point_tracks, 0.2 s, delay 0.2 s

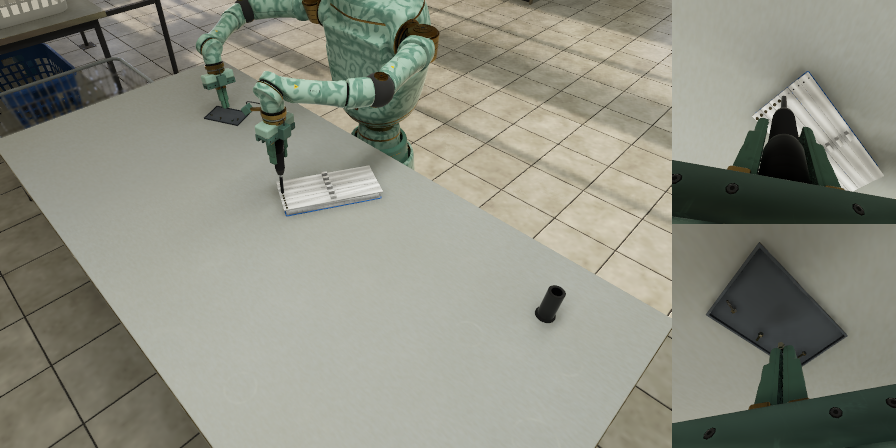R -418 -451 1772, 15 84 51, 81 -41 43, 2. L -165 -195 1346, 1 72 69, 60 -56 57, 34. Base. Camera 965, -1 -72 -70
0: (215.4, 71.5, 1.711)
1: (221.7, 104.4, 1.768)
2: (227.0, 102.7, 1.777)
10: (273.4, 118.5, 1.263)
11: (283.8, 150.7, 1.362)
12: (271.0, 159.6, 1.331)
base: (0.000, 0.000, 0.000)

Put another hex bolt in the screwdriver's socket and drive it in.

0: (216.8, 75.9, 1.676)
1: (226.4, 107.9, 1.744)
2: (229.1, 105.3, 1.758)
10: (273.4, 120.1, 1.266)
11: (282.6, 152.8, 1.362)
12: (272.2, 160.2, 1.337)
